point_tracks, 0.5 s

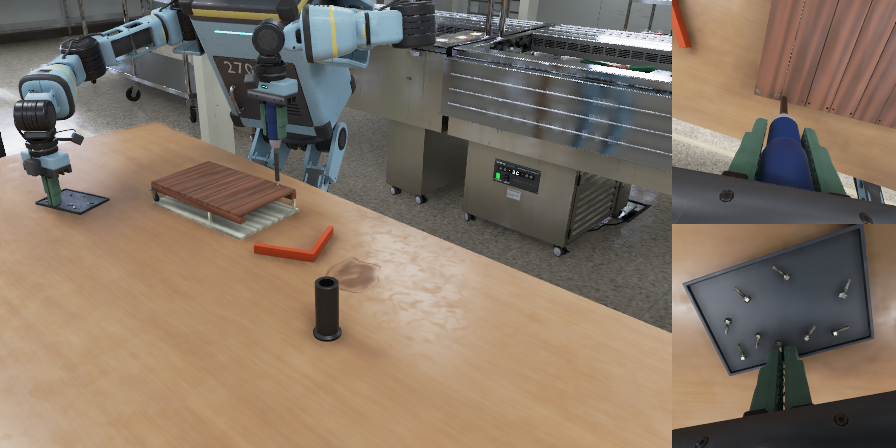R -677 -59 1475, 0 89 45, 88 21 -43, 4. L -140 -211 1397, 1 90 44, -79 -26 55, 34. Base. Camera 619, 0 -90 -44
0: (43.0, 151.3, 1.422)
1: (50.4, 197.5, 1.481)
2: (57.2, 199.4, 1.470)
10: (270.8, 77.5, 1.343)
11: (265.0, 128.1, 1.411)
12: (282.5, 132.4, 1.382)
base: (0.000, 0.000, 0.000)

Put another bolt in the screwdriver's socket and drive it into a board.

0: (42.9, 151.2, 1.422)
1: (49.9, 197.3, 1.481)
2: (57.6, 199.5, 1.470)
10: (271.1, 81.9, 1.348)
11: (267.5, 132.7, 1.412)
12: (280.4, 135.9, 1.390)
